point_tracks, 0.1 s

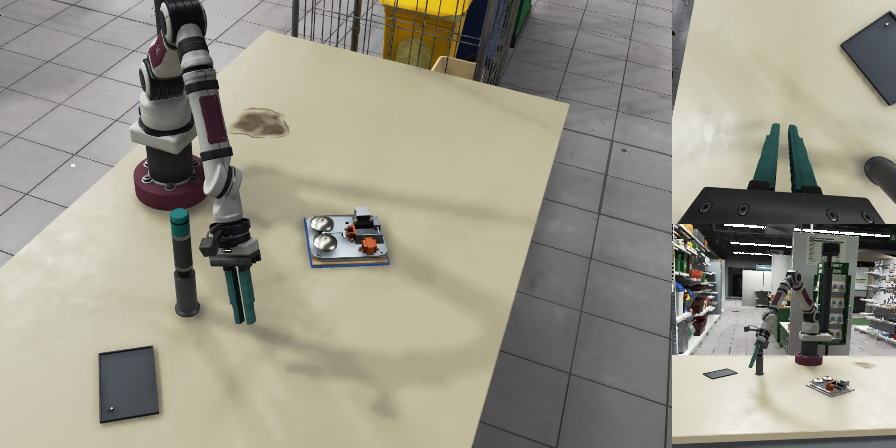R -161 163 1298, 13 97 22, -91 2 42, 12. Camera 1820, 7 -76 -64
0: (233.1, 250.3, 1.271)
1: (251.7, 315.7, 1.291)
2: (236.2, 315.1, 1.304)

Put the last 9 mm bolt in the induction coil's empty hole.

0: (218.8, 254.4, 1.247)
1: (232.2, 321.3, 1.272)
2: (217.7, 318.2, 1.288)
